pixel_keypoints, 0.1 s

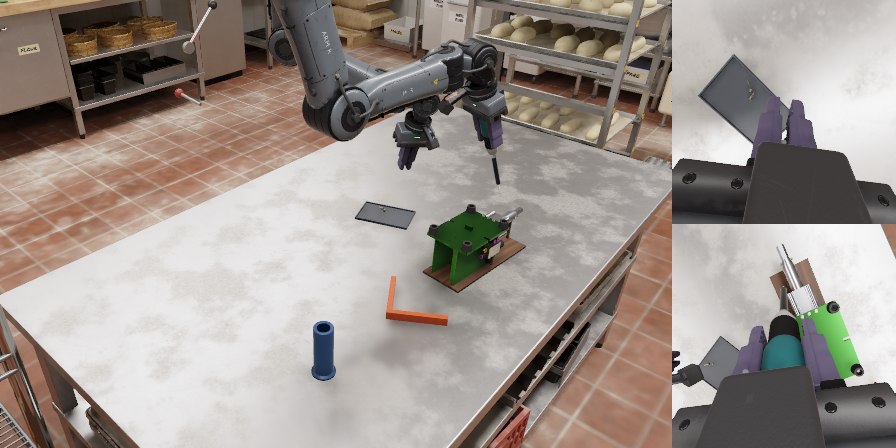R 352 -197 1350, 31 69 65, 47 49 -74, 34. L 189 -167 1624, -16 71 69, 97 -3 26, 10. Base. Camera 1616, 1 -85 -53

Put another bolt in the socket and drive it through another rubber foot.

R665305484659373477671385481 L565374501559422506547425501 B500500500
